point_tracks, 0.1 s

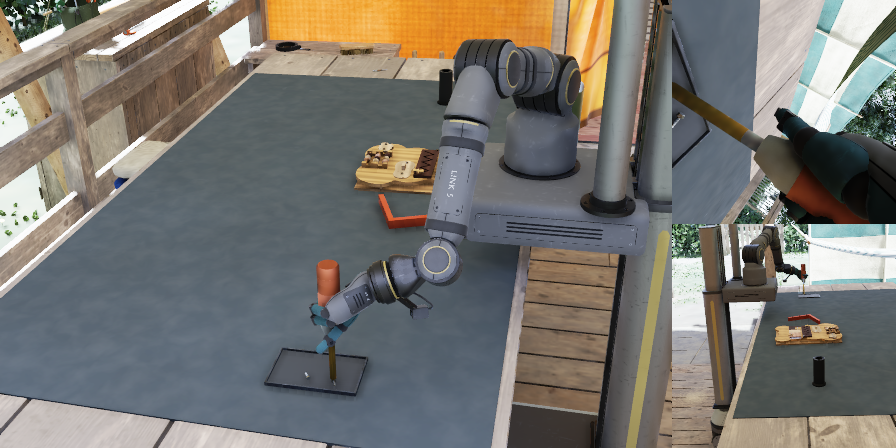R -41 132 1295, -70 9 71, -61 44 -66, 0, tips 58 79 65, 17 26 67, 4 21 56. Base. Camera 831, -4 -89 -46
0: (365.1, 307.2, 1.210)
1: (312.7, 305.6, 1.302)
2: (304.4, 312.2, 1.289)
3: (0.058, 0.079, 0.065)
4: (0.017, 0.026, 0.067)
5: (0.004, 0.021, 0.056)
base: (0.000, 0.000, 0.000)

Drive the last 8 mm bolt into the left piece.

0: (365.1, 309.1, 1.212)
1: (312.8, 307.8, 1.304)
2: (304.6, 314.4, 1.291)
3: (0.054, 0.080, 0.068)
4: (0.018, 0.025, 0.060)
5: (0.005, 0.025, 0.051)
